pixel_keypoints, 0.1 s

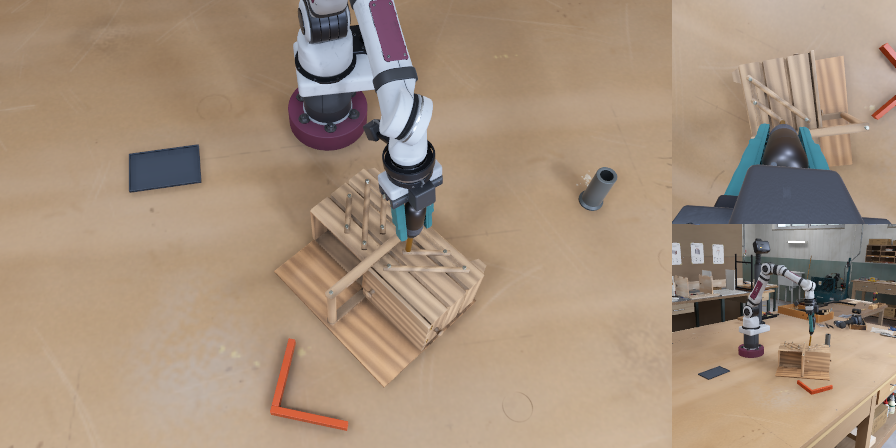R 120 3 966, 14 55 82, -88 45 -15, 33. Camera 1090, -1 -49 -87

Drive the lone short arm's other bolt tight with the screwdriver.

R573433504582498501572507506
